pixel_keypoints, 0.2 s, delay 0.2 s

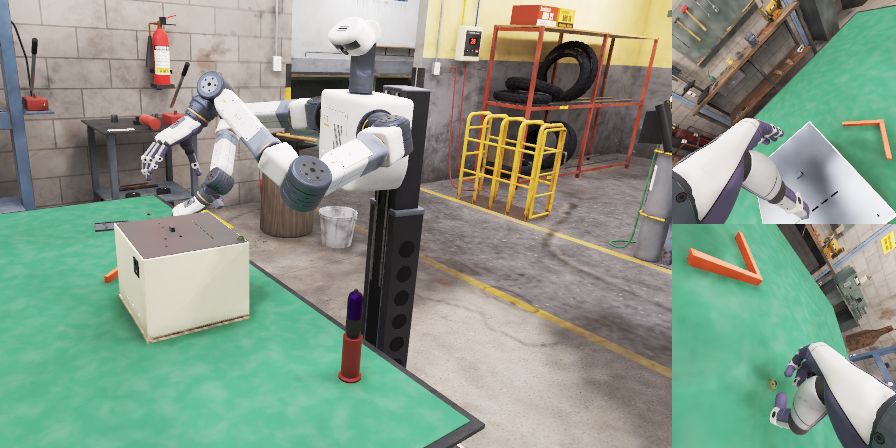R -497 41 1761, -18 85 50, -92 4 -39, 14, tips 17 27 106, 17 67 108, 7 44 74, -10 40 66, -21 39 59. L -391 -123 1291, -5 94 32, 89 -10 44, 96, tips 15 12 123, 21 -106 124, 4 -106 125, -13 -107 122, -28 -104 102. Base. Camera 655, 5 -94 -32

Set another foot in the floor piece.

R349479502t500500500i500499500m500500499r500500500l500500499 L335347500 B500500500
